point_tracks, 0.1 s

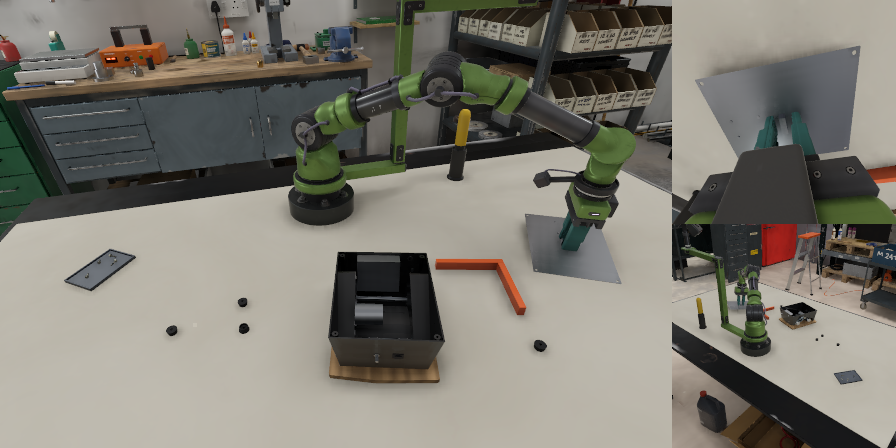R 492 33 777, 7 76 65, -27 64 -72, 23. Camera 505, -4 -83 -56
0: (590.0, 192.4, 0.700)
1: (566.7, 231.9, 0.793)
2: (570.4, 245.7, 0.762)

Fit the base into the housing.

0: (590.1, 192.4, 0.699)
1: (567.7, 235.5, 0.784)
2: (569.4, 241.9, 0.770)
